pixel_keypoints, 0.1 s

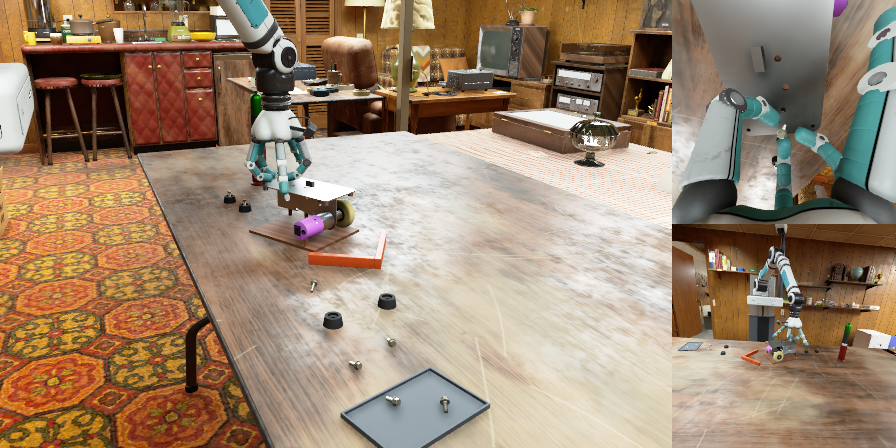R -121 -92 1228, -1 94 34, -99 -5 11, 26, tips 0 -21 132, 113 -36 129, 12 17 133, -13 17 133, -109 -35 133. Base. Camera 437, 0 -94 -35

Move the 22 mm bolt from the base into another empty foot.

R440348500452434500432433500t500503500i499500500m498497500r502498500l496499496 B500500500
